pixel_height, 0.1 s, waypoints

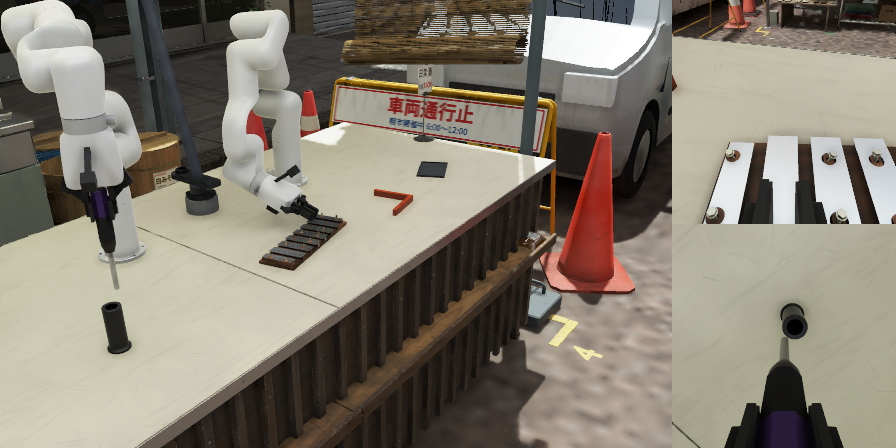R -458 448 1111, 0 100 0, -97 0 -25, 28. L -102 708 1673, 84 39 -38, -41 0 -91, 13. Camera 757, -1 41 91, 100 3 0

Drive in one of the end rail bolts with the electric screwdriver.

R121200305500474500472 L307210049
